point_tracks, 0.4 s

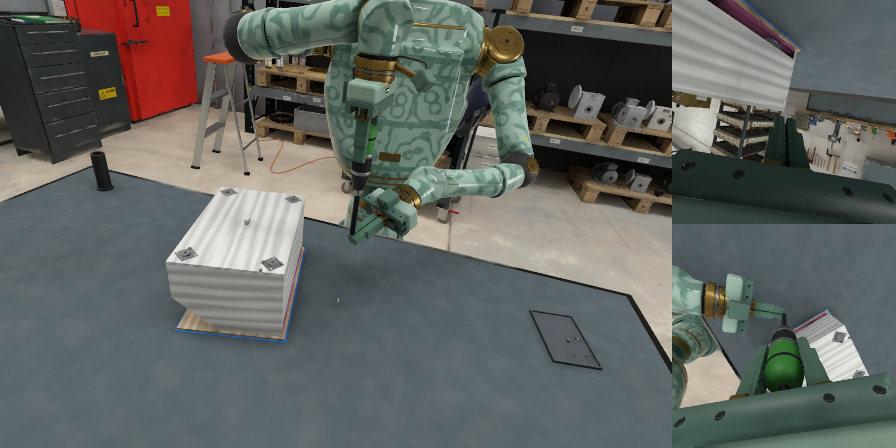R 49 -126 648, -9 85 52, -39 45 -80, 34. L 40 26 750, -76 55 -34, 61 45 -65, 2. Base. Camera 574, 10 -86 -51
0: (373.1, 77.7, 0.586)
1: (368.0, 146.0, 0.670)
2: (357.6, 155.2, 0.626)
10: (397.3, 204.2, 0.790)
11: (358.5, 238.6, 0.743)
12: (351.5, 233.5, 0.757)
base: (0.000, 0.000, 0.000)

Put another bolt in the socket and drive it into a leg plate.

0: (373.4, 78.1, 0.587)
1: (366.4, 147.0, 0.667)
2: (359.4, 154.8, 0.630)
10: (397.4, 203.8, 0.790)
11: (358.2, 237.8, 0.743)
12: (351.8, 233.0, 0.756)
